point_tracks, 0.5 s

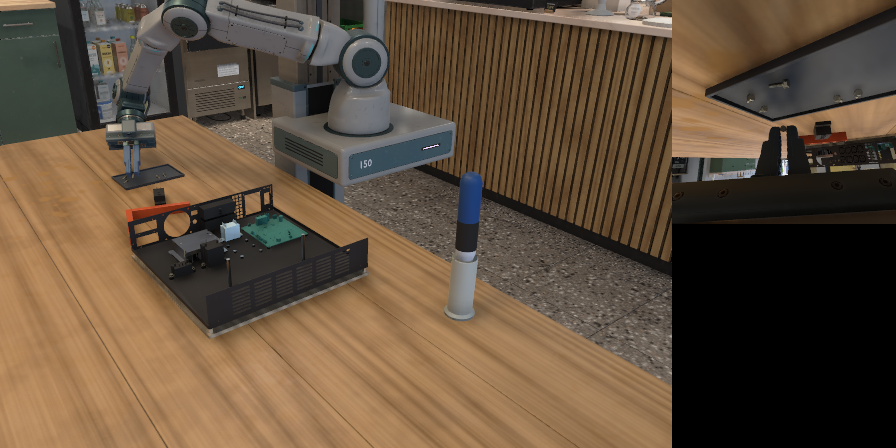R -481 -127 1432, 16 90 -41, 98 -9 20, 6. Base. Camera 1304, 0 -90 -43
0: (130.2, 126.9, 1.481)
1: (125.8, 169.6, 1.429)
2: (137.3, 168.8, 1.435)
base: (0.000, 0.000, 0.000)

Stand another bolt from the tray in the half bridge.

0: (118.0, 121.1, 1.436)
1: (132.7, 167.8, 1.419)
2: (140.8, 165.9, 1.431)
